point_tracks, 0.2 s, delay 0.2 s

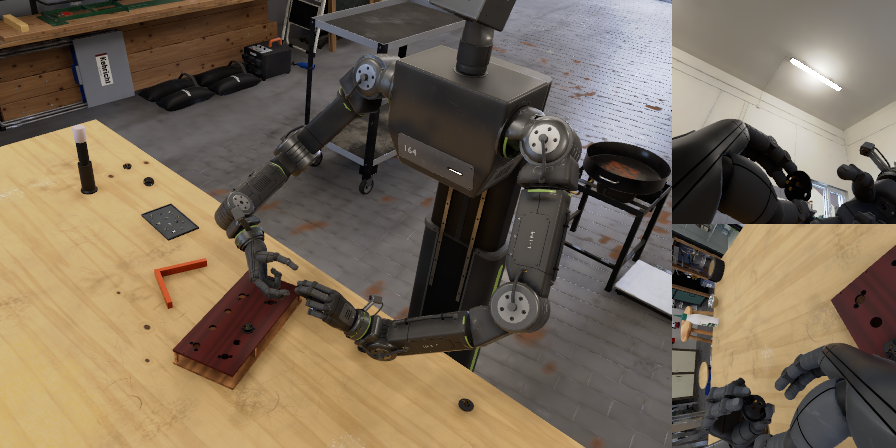R -99 114 1278, 91 30 -29, -35 93 -12, 42, tips 13 12 105, 20 67 105, 6 66 105, -8 34 55, -18 33 50. L -67 135 1252, -92 -30 25, 9 45 89, 20, tips 13 -21 105, 20 -56 106, 6 -52 105, -9 -35 50, -18 -34 46. Base. Camera 1787, 8 -82 -57
0: (236.9, 259.8, 1.313)
1: (292.4, 264.2, 1.282)
2: (281.8, 292.4, 1.274)
3: (0.013, 0.012, 0.105)
4: (0.020, 0.067, 0.105)
5: (0.006, 0.066, 0.105)
6: (-0.008, 0.034, 0.055)
7: (-0.018, 0.033, 0.050)
10: (356.9, 309.4, 1.222)
11: (303.0, 293.2, 1.270)
12: (300.2, 286.1, 1.234)
13: (0.013, -0.021, 0.105)
14: (0.020, -0.056, 0.106)
15: (0.006, -0.052, 0.105)
16: (-0.009, -0.035, 0.050)
17: (-0.018, -0.034, 0.046)
base: (0.000, 0.000, 0.000)

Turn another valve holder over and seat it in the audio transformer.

0: (236.9, 261.9, 1.307)
1: (292.9, 265.9, 1.277)
2: (282.4, 294.4, 1.269)
5: (0.005, 0.066, 0.105)
7: (-0.017, 0.033, 0.049)
10: (357.0, 309.4, 1.222)
11: (302.5, 292.0, 1.263)
12: (300.7, 287.5, 1.241)
13: (0.014, -0.027, 0.104)
14: (0.019, -0.052, 0.105)
15: (0.006, -0.051, 0.106)
16: (-0.009, -0.035, 0.049)
17: (-0.017, -0.034, 0.046)
